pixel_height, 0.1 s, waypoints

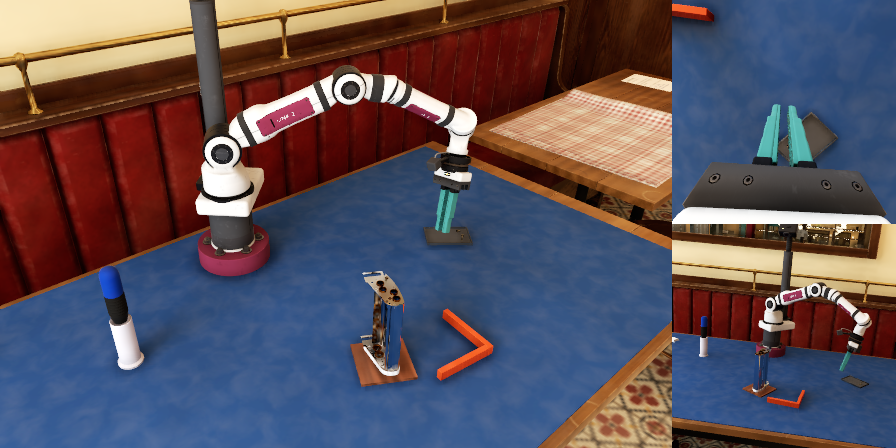R 252 723 1165, -14 95 -28, -61 14 78, 10. Camera 804, 0 52 85, 100 0 0

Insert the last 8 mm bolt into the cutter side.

R448222065513512491500
